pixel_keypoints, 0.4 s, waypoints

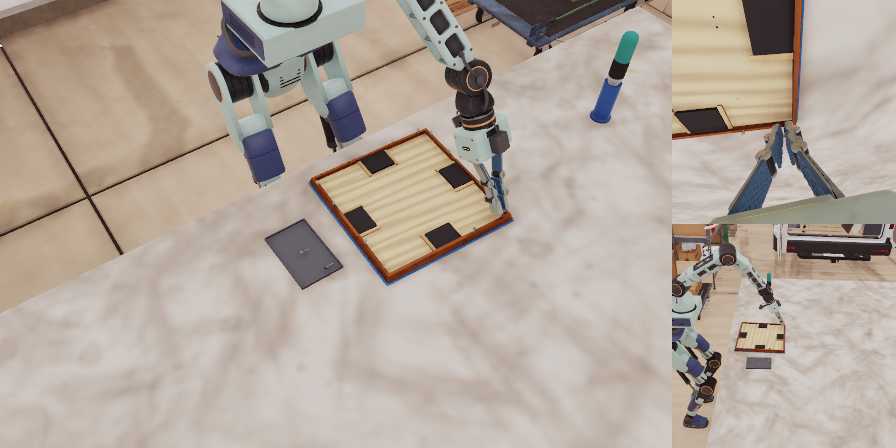R 330 -43 1379, 31 82 48, 75 -52 41, 6. Base. Camera 1099, -1 -63 -78

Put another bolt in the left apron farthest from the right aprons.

R648392500657473501663465500 B500500500
